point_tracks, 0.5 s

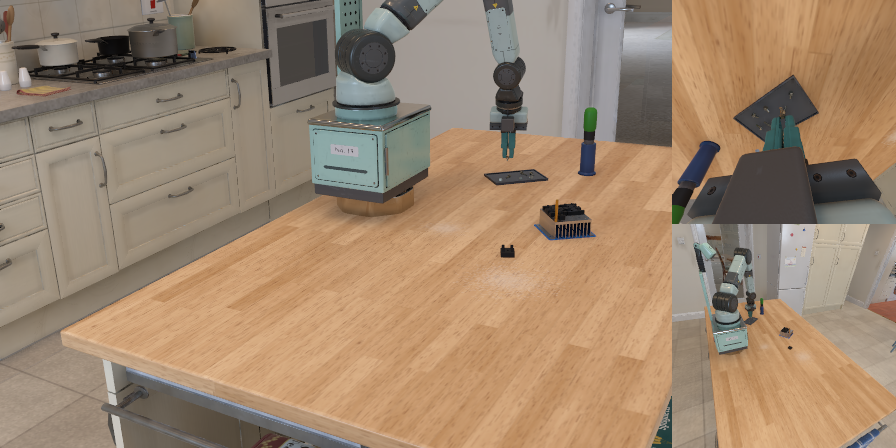R 463 -193 2128, 9 87 49, -96 -5 27, 6. Camera 642, -4 -94 -34
0: (508.0, 109.2, 2.069)
1: (512.3, 151.2, 2.124)
2: (502.3, 151.0, 2.131)

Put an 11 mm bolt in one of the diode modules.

0: (524.4, 107.1, 1.997)
1: (522.1, 147.2, 2.071)
2: (514.4, 147.7, 2.070)
